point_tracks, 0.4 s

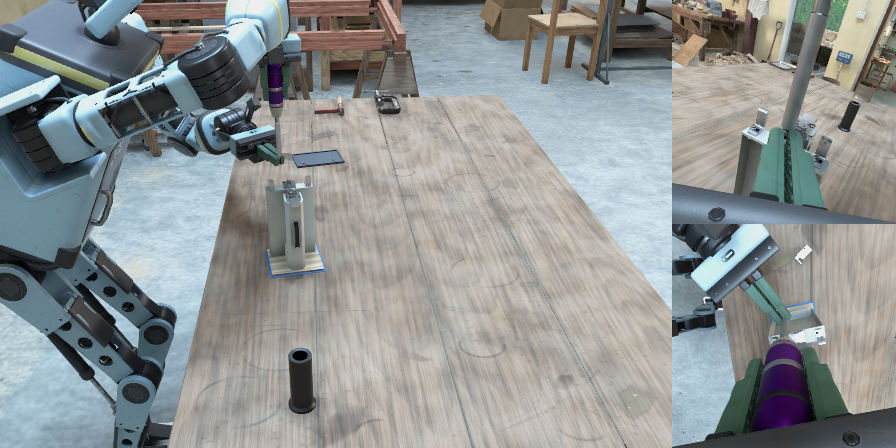R -131 -282 1431, 1 86 50, 98 -12 18, 32. L -134 -148 1514, 60 47 -64, -80 30 -52, 3. Base. Camera 831, -1 -87 -49
0: (271.4, 36.9, 1.370)
1: (262.7, 93.7, 1.426)
2: (286.5, 91.7, 1.435)
10: (249.2, 137.8, 1.592)
11: (272.1, 159.6, 1.508)
12: (280.5, 157.0, 1.520)
base: (0.000, 0.000, 0.000)

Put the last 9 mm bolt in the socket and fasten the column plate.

0: (271.3, 41.5, 1.375)
1: (269.9, 97.4, 1.433)
2: (279.2, 96.6, 1.437)
10: (249.2, 136.9, 1.591)
11: (271.7, 158.8, 1.507)
12: (280.9, 156.0, 1.520)
